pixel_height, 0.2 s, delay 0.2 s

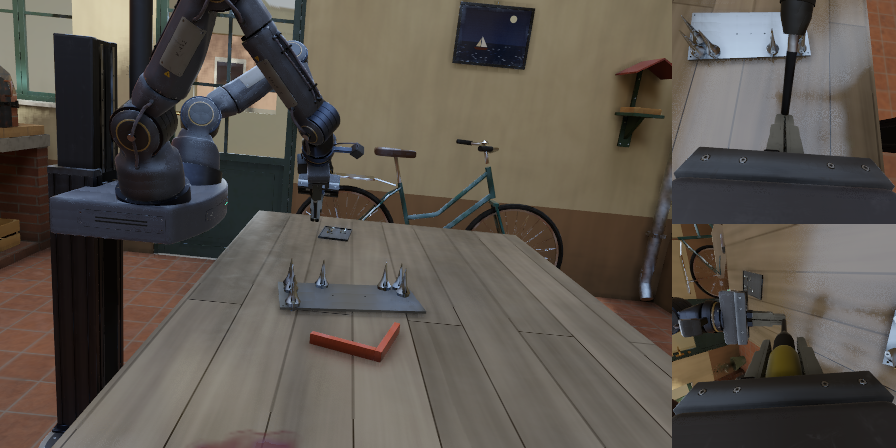R -29 199 1191, 1 72 70, 15 69 -71, 35. L -29 291 1294, -2 80 -60, -100 -1 2, 1. Base. Camera 415, 2 23 97, 100 -9 0

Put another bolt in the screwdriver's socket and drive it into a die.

R316186221500500500466 L314215125499500500499
